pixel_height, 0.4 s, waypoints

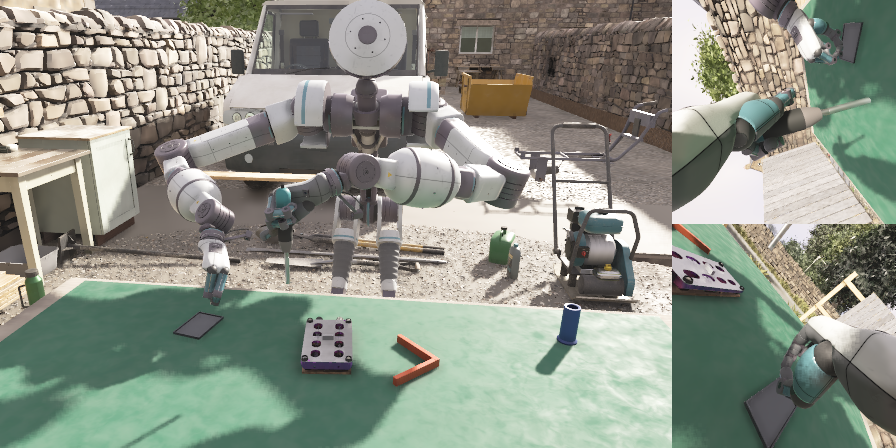R -313 622 1165, -14 94 -33, 26 -29 -92, 0, tips 25 49 133, 28 65 135, 9 55 82. L -139 367 1013, -41 37 -83, 90 0 -44, 0, tips 85 -118 97, 30 -39 89, 7 -40 73. Base. Camera 689, 0 33 95, 100 0 0

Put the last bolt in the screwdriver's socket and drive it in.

R220301081481475512500t501503498i501497498m500499500 L273229330500489499500t498500500i501500493m500495498 B500500500
